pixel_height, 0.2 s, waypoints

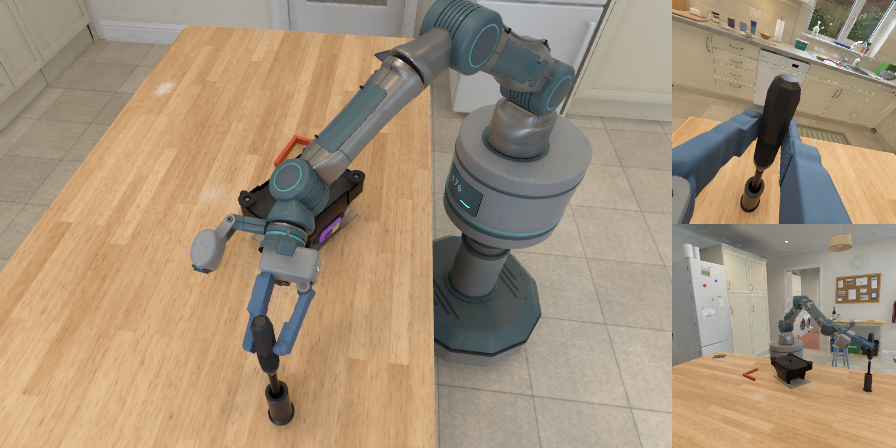R -112 598 309, -22 35 -91, -97 0 24, 28. Base. Camera 858, 0 74 67, 100 0 0

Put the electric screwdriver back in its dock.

R256346249500500500487 B500500500
